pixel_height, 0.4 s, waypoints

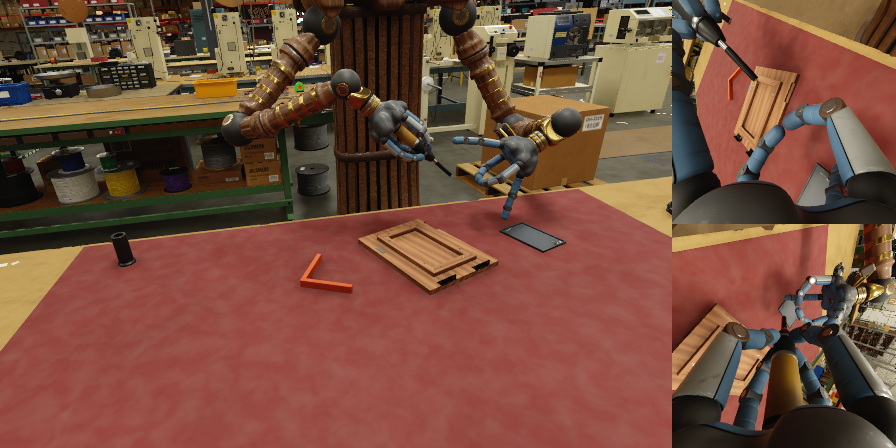R 228 347 1146, 74 67 -7, 41 -53 -74, 24, tips 0 -21 177, 23 1 178, 0 22 178, -21 1 178. L 395 451 1134, -82 57 -6, -1 9 100, 4, tips 0 12 162, 144 0 158, 0 -12 162, -140 0 163. Base. Camera 589, -2 44 90, 100 5 0

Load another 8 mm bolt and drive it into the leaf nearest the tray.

R417157231499496515485t498527481i468499479m498463473r538499473 L487185130471527484502t500501500i501500499m500499500r493500495 B500500500
